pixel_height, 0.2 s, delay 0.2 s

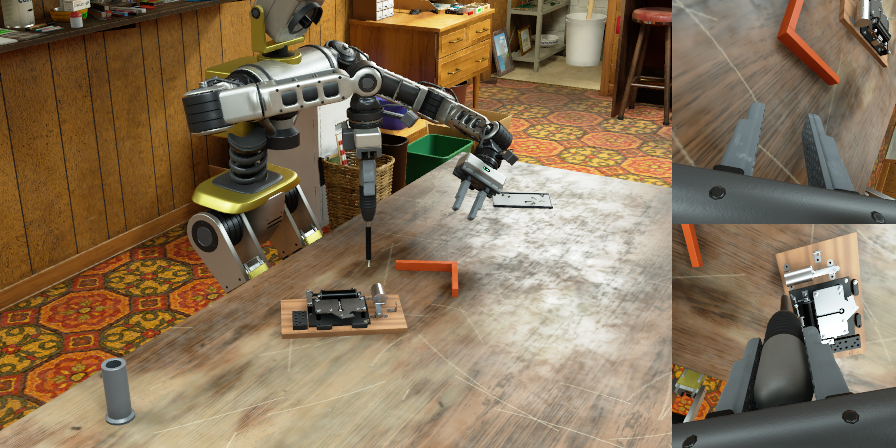R 50 603 1647, 3 100 1, 5 0 -100, 32. L 278 769 1925, -42 61 -67, -82 -58 -1, 32. Base. Camera 853, -1 38 92, 100 2 0

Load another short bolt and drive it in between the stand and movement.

R342199246499496500468 L487199079543466515500 B500500500
